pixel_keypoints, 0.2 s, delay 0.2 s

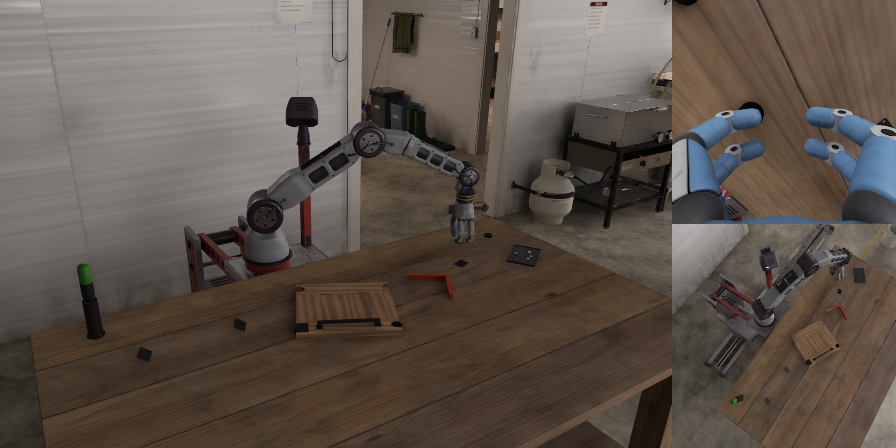R 457 57 2083, 1 93 37, 6 37 -93, 41, tips 18 -29 130, 18 29 131, -18 29 131, -18 -29 131. Base. Camera 881, 0 -92 -38

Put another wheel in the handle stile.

R629475520624515517628524522t500500500i500500500m500500500r500500500 B500500500
